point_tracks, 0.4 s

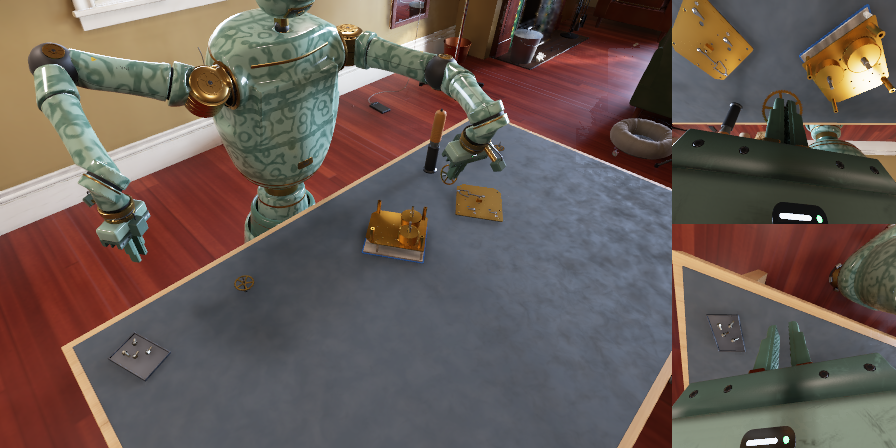R -461 69 977, 0 74 68, 23 -66 72, 14. L 314 -135 1122, -14 49 86, -91 27 -30, 3. Base. Camera 866, 0 -74 -68
0: (119.3, 213.9, 0.896)
1: (133.2, 257.8, 0.965)
2: (141.5, 247.4, 0.989)
10: (470.7, 143.3, 1.019)
11: (448.5, 173.8, 1.118)
12: (455.7, 171.7, 1.125)
base: (0.000, 0.000, 0.000)

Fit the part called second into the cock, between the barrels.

0: (120.1, 213.7, 0.896)
1: (133.5, 257.7, 0.965)
2: (141.7, 247.3, 0.989)
10: (470.9, 143.3, 1.019)
11: (449.2, 173.7, 1.119)
12: (455.4, 172.0, 1.125)
base: (0.000, -0.068, 0.000)
